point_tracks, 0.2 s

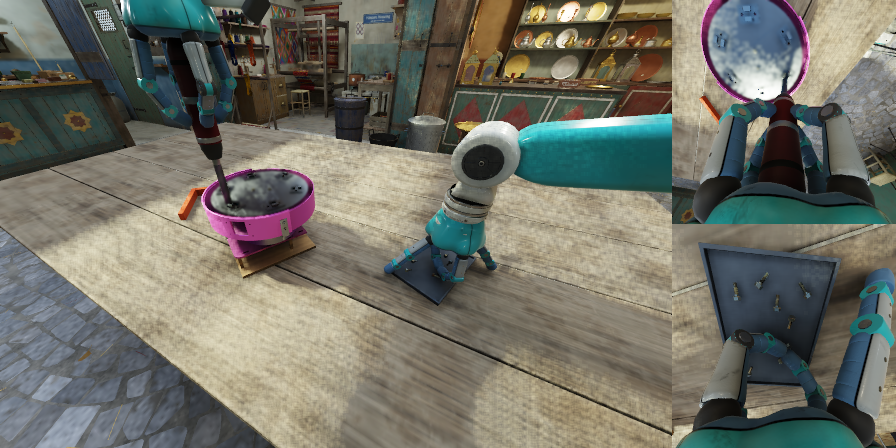R 187 85 405, 0 80 60, 4 60 -80, 0, tips 0 -6 111, 93 0 112, 0 6 110, -93 0 111. L -173 -139 285, -6 80 60, 71 46 -53, 23, tips 0 19 122, 20 0 123, 0 -17 122, -16 0 123. Base. Head 7 37. Camera 316, 0 -80 -60
0: (460.3, 215.3, 0.334)
1: (436.1, 265.8, 0.413)
2: (440.7, 274.2, 0.397)
3: (0.000, -0.006, 0.111)
4: (0.093, 0.000, 0.112)
5: (0.000, 0.006, 0.110)
6: (-0.093, 0.000, 0.111)
10: (159.8, -24.6, 0.212)
11: (205.6, 116.8, 0.274)
12: (192.5, 110.2, 0.296)
13: (0.000, 0.019, 0.122)
14: (0.020, 0.000, 0.123)
15: (0.000, -0.017, 0.122)
16: (-0.016, 0.000, 0.123)
base: (0.000, 0.000, 0.000)
head: (0.126, 0.640)

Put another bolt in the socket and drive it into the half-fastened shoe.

0: (464.0, 206.8, 0.325)
1: (438.5, 259.9, 0.405)
2: (443.4, 268.5, 0.389)
3: (0.000, -0.002, 0.108)
4: (0.089, 0.000, 0.115)
5: (0.000, 0.000, 0.107)
6: (-0.090, 0.000, 0.114)
10: (161.1, -19.0, 0.215)
11: (203.8, 118.8, 0.280)
12: (195.3, 114.4, 0.294)
13: (0.002, -0.005, 0.107)
14: (-0.016, 0.009, 0.097)
15: (0.011, 0.006, 0.108)
16: (0.010, 0.010, 0.105)
head: (0.124, 0.640)
